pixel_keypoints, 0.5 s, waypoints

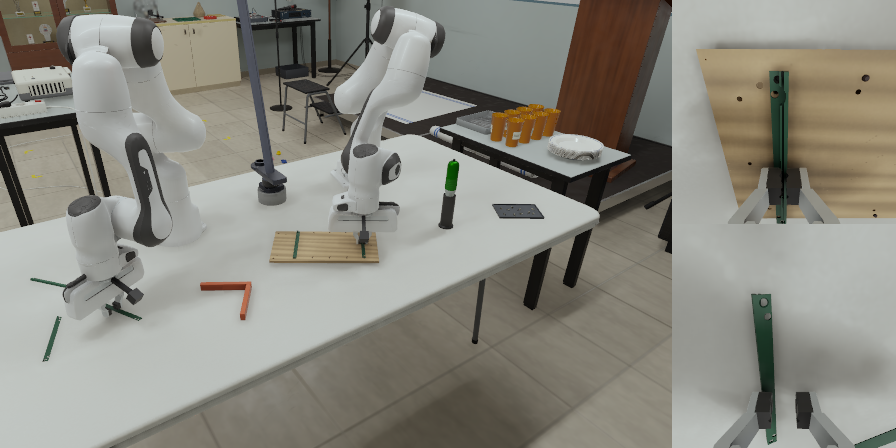R -544 203 1194, -1 87 48, -44 43 -79, 18. L 77 47 1449, -1 87 49, -100 -1 0, 4. Camera 786, 0 -87 -49

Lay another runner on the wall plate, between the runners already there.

R268563505285617505273630505 L526470502520524502530524502
